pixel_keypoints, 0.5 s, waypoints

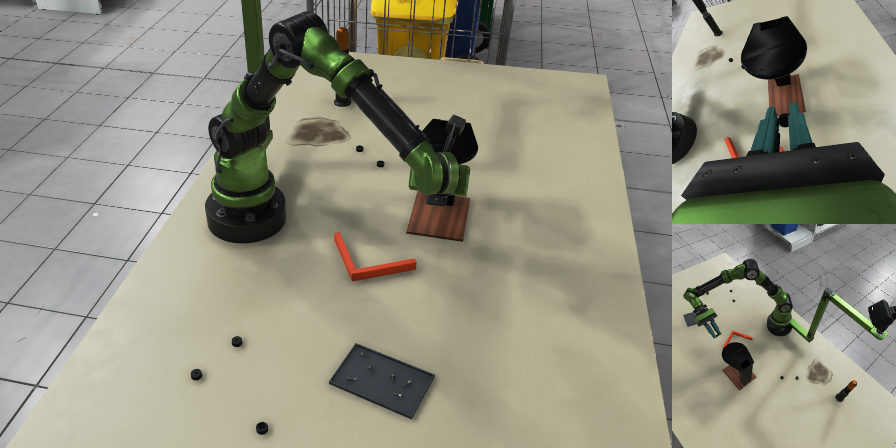R 191 -77 1239, 19 -1 98, 97 13 -19, 18. Camera 898, -1 -79 -61

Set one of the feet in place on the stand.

R584402550582365534599368535
